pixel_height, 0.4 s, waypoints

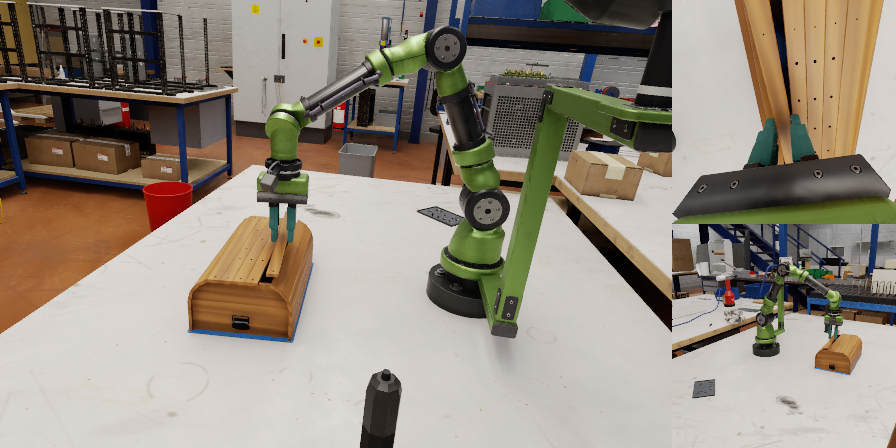R -84 356 818, 1 100 0, -100 1 0, 21. Camera 493, 2 37 93, 100 -7 0

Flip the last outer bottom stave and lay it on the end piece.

R282237132500508500499
